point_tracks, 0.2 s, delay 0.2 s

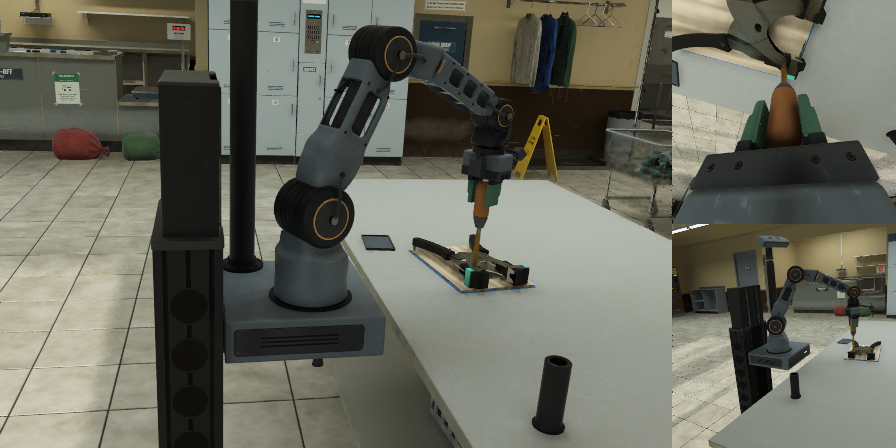R 327 -57 1480, -5 95 29, 70 24 -67, 34. Base. Camera 567, 5 -96 -29
0: (488.3, 144.0, 1.445)
1: (471.9, 194.7, 1.498)
2: (492.4, 200.0, 1.462)
base: (0.000, 0.000, 0.000)

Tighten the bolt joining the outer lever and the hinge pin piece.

0: (488.3, 144.4, 1.445)
1: (473.7, 195.6, 1.495)
2: (490.5, 199.9, 1.465)
